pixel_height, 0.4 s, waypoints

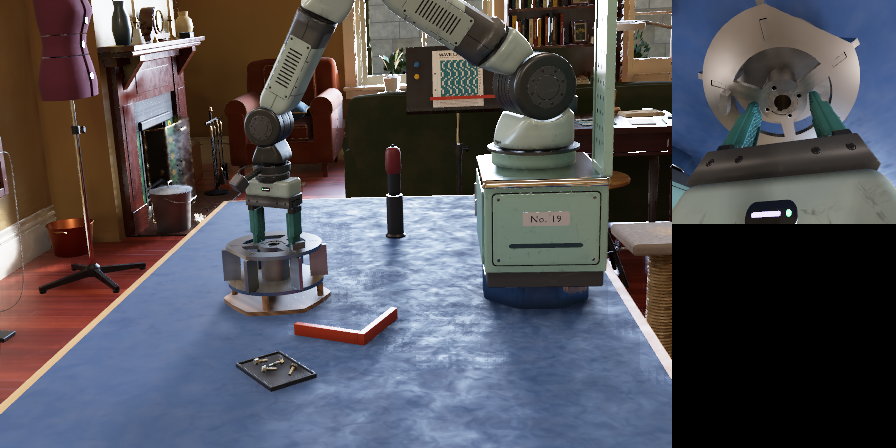R -134 419 1542, -1 100 3, -88 -2 47, 68. Camera 528, -1 25 97, 100 5 0

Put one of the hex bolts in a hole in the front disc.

R275233125
